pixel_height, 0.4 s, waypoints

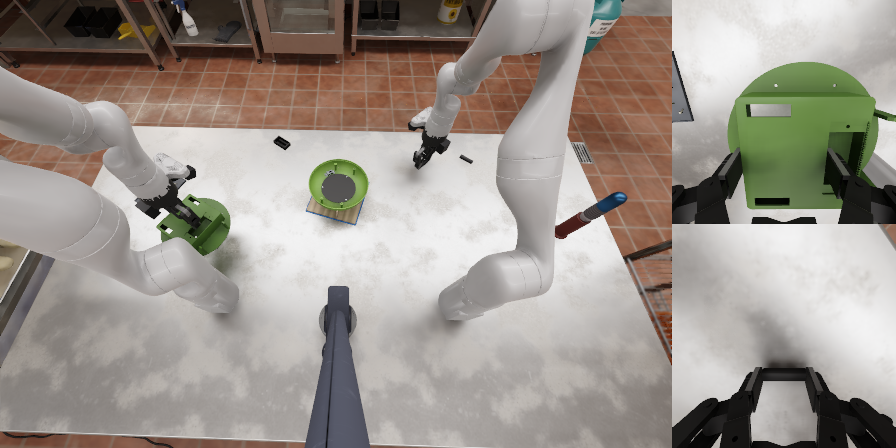R 309 773 637, 0 100 0, 75 0 67, 47. L -404 646 343, -2 100 0, 85 1 -52, 80. Camera 805, 0 90 44, 100 0 0

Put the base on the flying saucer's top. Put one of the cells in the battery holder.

R423158033500500500490 L204205168500551499487
